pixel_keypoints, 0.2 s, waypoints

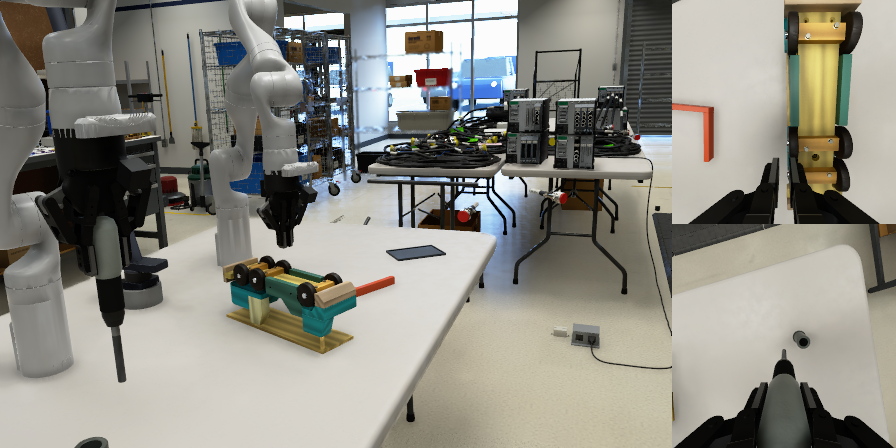R -275 32 713, 3 97 24, -63 21 -75, 35. L -110 25 1297, 4 97 24, -70 19 -69, 10. Camera 509, -4 -97 -24

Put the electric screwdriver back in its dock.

R225410452259560450221575457 L444443500443527501454522501
